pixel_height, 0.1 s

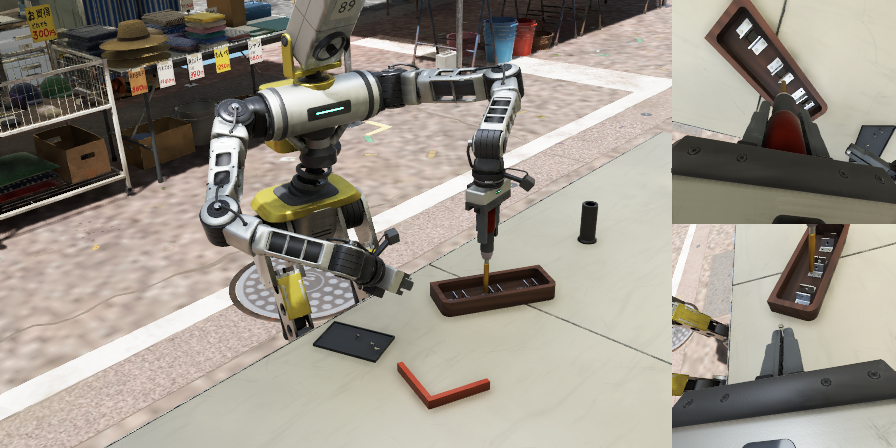R 99 835 1412, 58 60 55, 69 0 -73, 2. L 286 762 1485, 1 100 -1, -66 0 -75, 34. Base. Camera 930, -3 43 90, 100 6 0

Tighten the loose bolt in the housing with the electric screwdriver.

R405283095500500500502 L486233167500500500490 B500500500
